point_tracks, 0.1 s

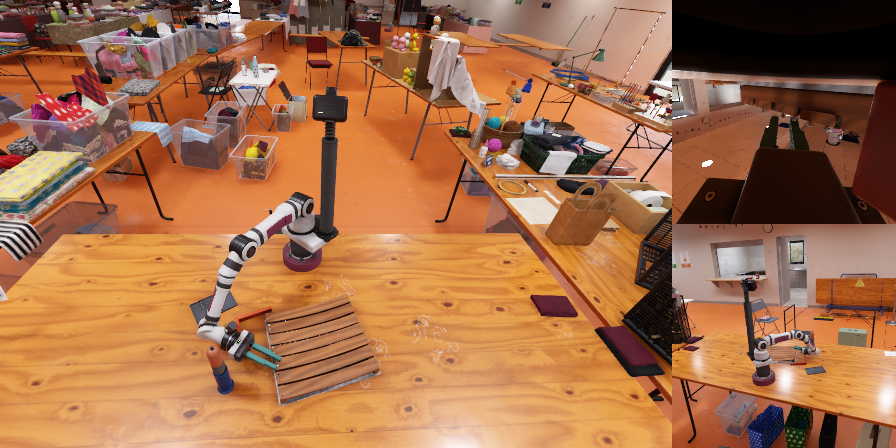R -184 419 941, 92 35 -19, 38 -60 71, 16. Camera 979, 5 -78 -62
0: (240.4, 344.4, 0.964)
1: (271.2, 366.7, 0.928)
2: (277.3, 355.9, 0.953)

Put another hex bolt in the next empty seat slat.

0: (238.8, 343.1, 0.963)
1: (269.6, 365.5, 0.927)
2: (275.7, 354.6, 0.952)
